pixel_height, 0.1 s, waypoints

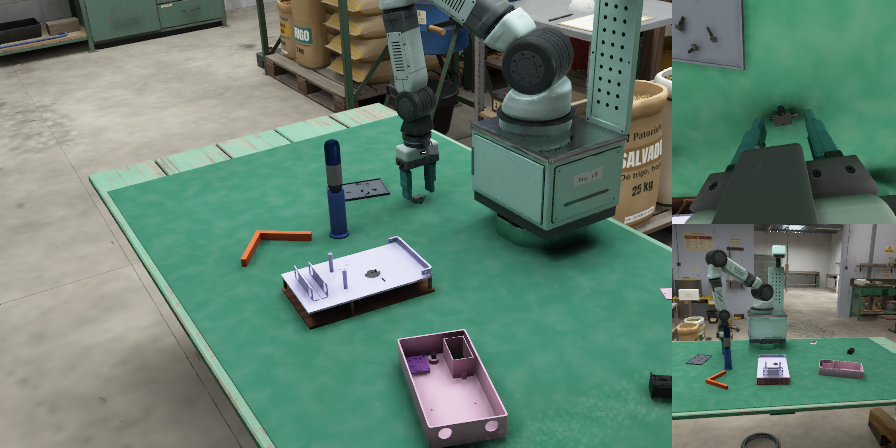R 139 823 1725, 0 100 0, 87 0 49, 56. Camera 854, -4 46 89, 100 8 0

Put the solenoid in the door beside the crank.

R418195015500499500500
